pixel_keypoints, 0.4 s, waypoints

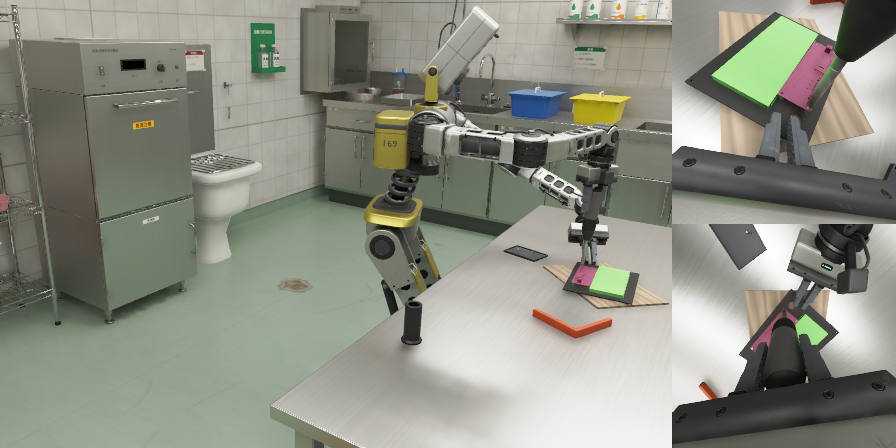R 741 -51 1733, -3 95 32, 92 -10 38, 38. L 772 110 1818, -17 82 -55, -98 -8 17, 10. Base. Camera 1443, 2 -95 -31

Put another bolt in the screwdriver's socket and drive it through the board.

R771415490753474495765474493 L748506501744554502757555501 B500500500
